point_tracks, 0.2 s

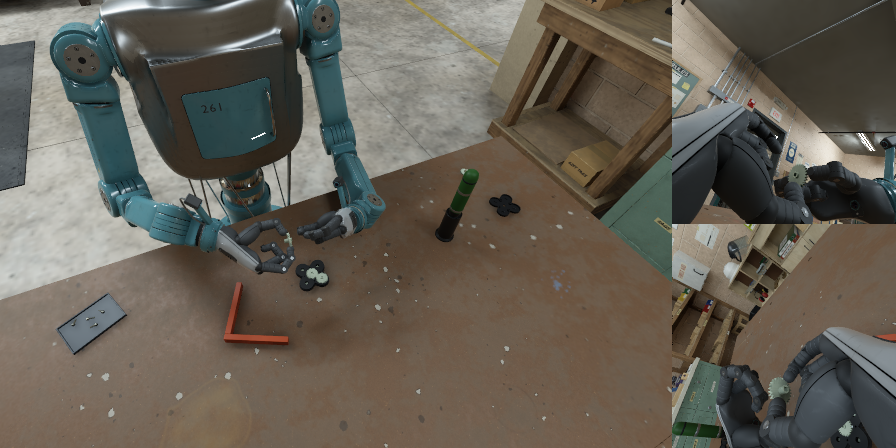R -84 29 681, 90 -32 29, 37 91 -16, 12, tips 18 28 107, 18 66 107, 6 45 64. L -71 23 683, -90 31 -29, -33 -9 94, 24, tips 17 -20 107, 17 -74 108, 6 -43 74. Base. Camera 744, 3 -61 -79
0: (229.6, 260.0, 0.647)
1: (288.4, 230.7, 0.684)
2: (294.2, 246.0, 0.679)
3: (0.018, 0.028, 0.107)
4: (0.018, 0.066, 0.107)
5: (0.006, 0.045, 0.064)
10: (353.6, 215.8, 0.718)
11: (295.7, 233.5, 0.703)
12: (301.0, 236.2, 0.662)
13: (0.017, -0.020, 0.107)
14: (0.017, -0.074, 0.108)
15: (0.006, -0.043, 0.074)
base: (0.000, 0.000, 0.000)

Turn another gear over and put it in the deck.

0: (229.6, 260.1, 0.647)
1: (289.4, 233.5, 0.683)
2: (293.1, 243.1, 0.680)
3: (0.018, 0.032, 0.105)
4: (0.018, 0.063, 0.106)
10: (350.7, 220.6, 0.706)
11: (291.1, 235.9, 0.699)
12: (294.9, 239.9, 0.658)
13: (0.016, -0.020, 0.107)
14: (0.017, -0.073, 0.108)
